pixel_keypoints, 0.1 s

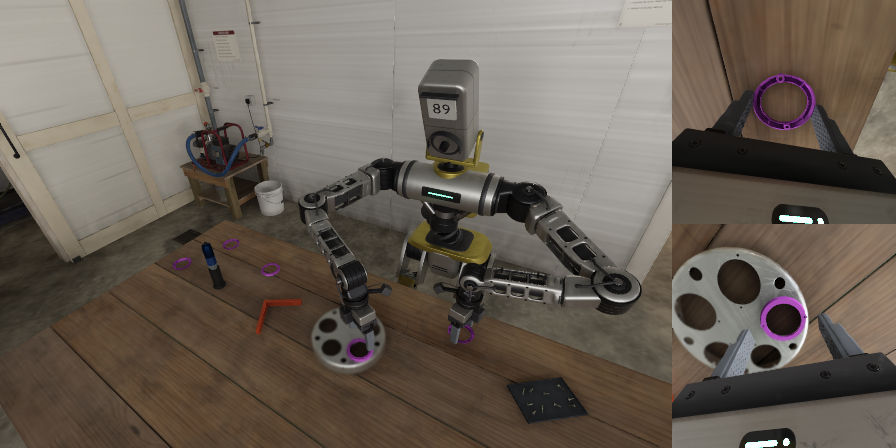R 70 305 923, 14 86 49, 46 38 -80, 82. L 373 316 990, 6 84 54, 73 -40 55, 73. Base. Camera 854, -7 -84 -54

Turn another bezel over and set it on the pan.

R515600526519640512540665497 L632599472630631476614655479 B500500500
